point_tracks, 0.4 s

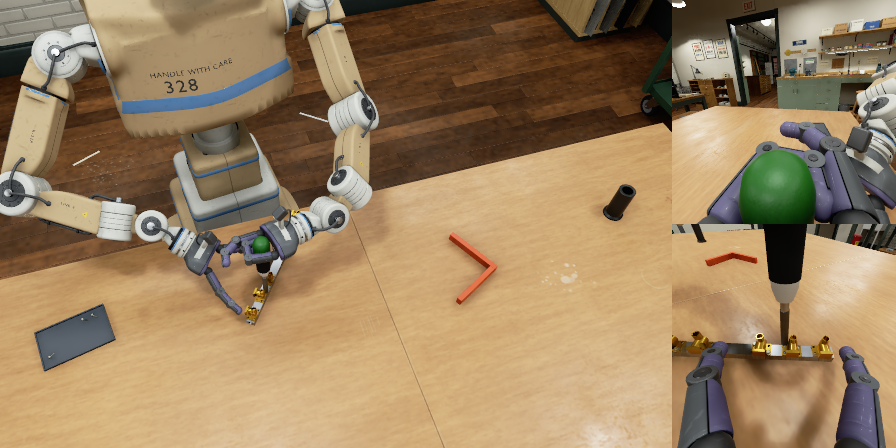R -188 122 1244, 84 50 22, -31 77 -56, 126, tips 0 -75 146, 0 74 147. L -211 78 1104, -83 42 -36, -55 -67 49, 0, tips 0 4 140, 0 19 66. Base. Camera 1131, 1 -59 -81
0: (200.1, 251.9, 1.217)
1: (261.8, 252.2, 1.285)
2: (235.1, 307.3, 1.203)
3: (0.000, -0.075, 0.146)
4: (0.000, 0.074, 0.147)
10: (280.0, 237.2, 1.147)
11: (223.7, 259.8, 1.109)
12: (228.4, 267.2, 1.099)
13: (0.000, 0.004, 0.140)
14: (0.000, 0.019, 0.066)
base: (0.000, 0.000, 0.000)

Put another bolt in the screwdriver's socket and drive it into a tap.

0: (200.1, 251.9, 1.217)
1: (261.8, 252.3, 1.285)
2: (235.2, 307.3, 1.204)
10: (280.0, 238.2, 1.150)
11: (224.0, 261.0, 1.112)
12: (228.7, 268.3, 1.102)
13: (0.000, -0.003, 0.138)
14: (-0.003, -0.010, 0.020)
